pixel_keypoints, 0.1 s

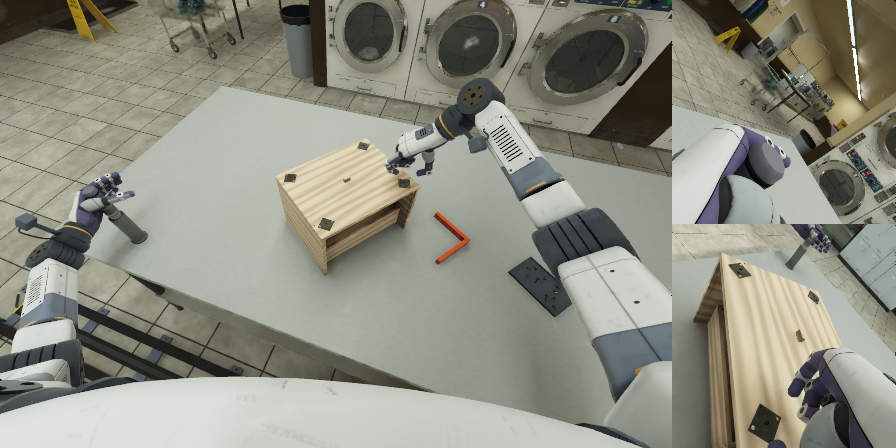R 179 -124 694, -1 58 82, -100 -6 2, 27, tips 16 18 107, 16 76 107, 6 43 74, -10 41 66, -22 39 60. L -571 -103 721, 67 -60 43, 74 54 -39, 84, tips 18 7 125, 21 -86 128, 4 -98 126, -13 -104 122, -28 -103 103. Base. Camera 713, 0 -58 -81

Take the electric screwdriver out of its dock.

R581367500577427500561426500t500500500i500500500m500500500r500500499l500500500 L236480500287443523284438477t514436486i499548446m501557453r502566462l506557490 B500500500
